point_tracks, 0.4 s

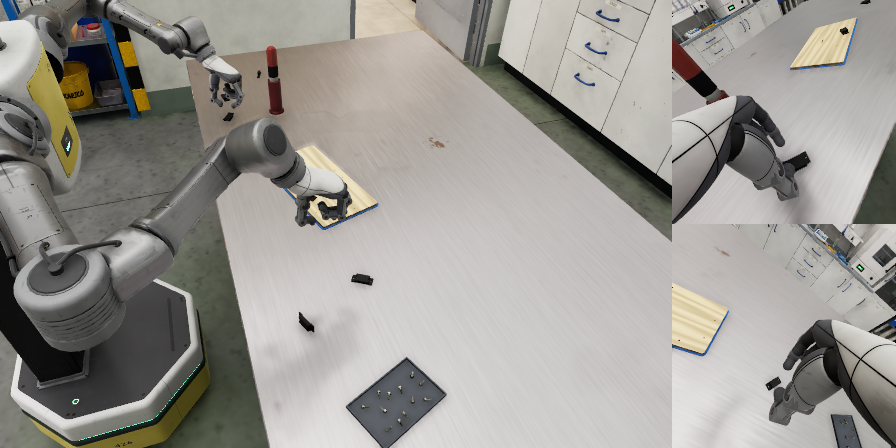R -25 -7 959, 0 74 68, 95 -20 23, 15, tips 16 28 122, 18 73 123, 7 47 80, -11 43 71. L -334 -362 1516, -4 86 51, -97 -15 17, 15, tips 16 -29 122, 17 -73 124, 7 -47 80, -11 -44 71. Base. Camera 794, 0 -74 -67
0: (321.1, 169.6, 0.877)
1: (313.2, 221.5, 0.955)
2: (330.7, 217.8, 0.963)
3: (0.016, 0.028, 0.122)
4: (0.018, 0.073, 0.123)
5: (0.007, 0.047, 0.080)
6: (-0.011, 0.043, 0.071)
10: (223.3, 65.3, 1.455)
11: (220.8, 104.7, 1.519)
12: (231.5, 105.9, 1.513)
13: (0.016, -0.029, 0.122)
14: (0.017, -0.073, 0.124)
15: (0.007, -0.047, 0.080)
16: (-0.011, -0.044, 0.071)
base: (0.000, 0.000, 0.000)

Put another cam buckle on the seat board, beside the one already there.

0: (321.0, 169.6, 0.878)
1: (313.2, 221.5, 0.955)
2: (330.7, 217.8, 0.963)
3: (0.016, 0.029, 0.122)
4: (0.017, 0.072, 0.123)
6: (-0.010, 0.044, 0.071)
10: (222.2, 78.5, 1.463)
11: (219.8, 117.1, 1.527)
12: (230.6, 118.4, 1.521)
13: (0.015, -0.028, 0.123)
15: (0.007, -0.047, 0.081)
